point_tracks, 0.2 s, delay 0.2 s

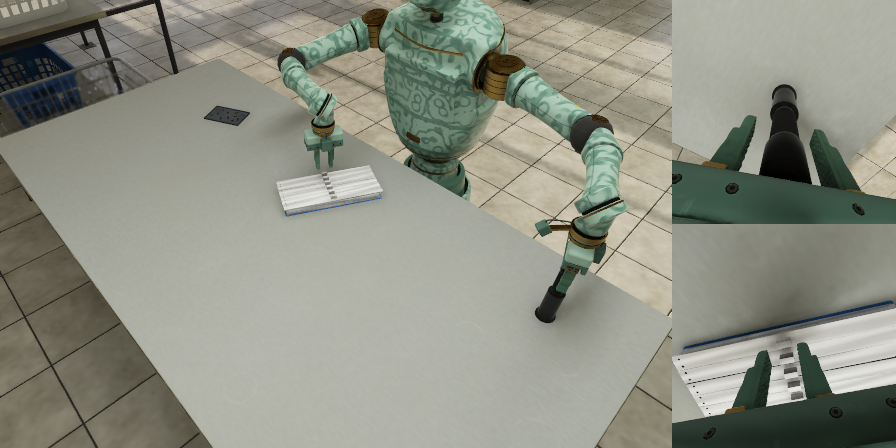R -37 -189 1474, 1 72 70, 96 -19 19, 30. L 509 116 1043, 1 72 70, 45 -62 64, 60. Base. Camera 965, -1 -72 -70
0: (322.3, 130.2, 1.390)
1: (315.5, 164.1, 1.469)
2: (330.9, 161.5, 1.478)
10: (583.1, 237.5, 0.960)
11: (566.3, 262.9, 1.069)
12: (561.3, 287.9, 1.018)
base: (0.000, 0.000, 0.000)

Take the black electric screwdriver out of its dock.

0: (322.3, 130.1, 1.390)
1: (315.5, 164.1, 1.469)
2: (330.8, 161.5, 1.478)
10: (582.2, 238.4, 0.963)
11: (565.6, 263.6, 1.072)
12: (560.5, 288.6, 1.021)
